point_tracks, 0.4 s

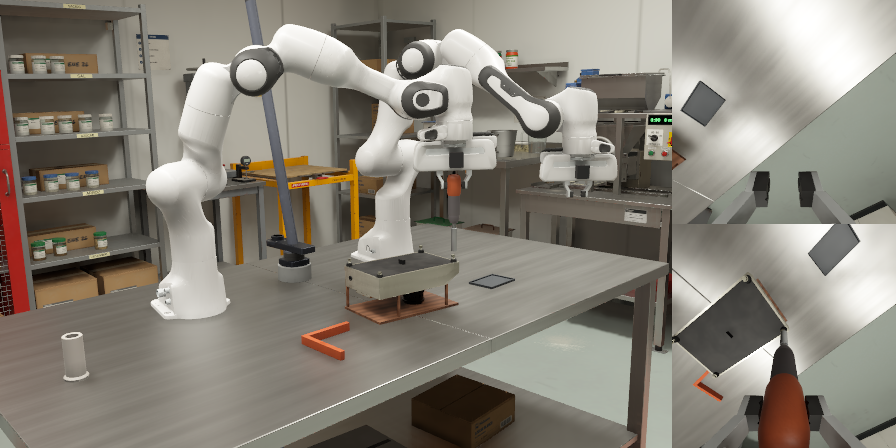R 292 -100 1638, 3 98 20, 100 -3 -5, 34. L 666 -86 1833, 3 98 19, 100 -1 -8, 24. Camera 1297, -3 -98 -19
0: (453.0, 133.8, 1.615)
1: (442.0, 183.0, 1.640)
2: (464.1, 182.4, 1.637)
10: (577.8, 148.3, 1.810)
11: (584.2, 191.7, 1.831)
12: (568.0, 191.9, 1.834)

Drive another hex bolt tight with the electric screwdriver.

0: (453.4, 125.5, 1.611)
1: (449.1, 174.8, 1.635)
2: (457.4, 174.5, 1.634)
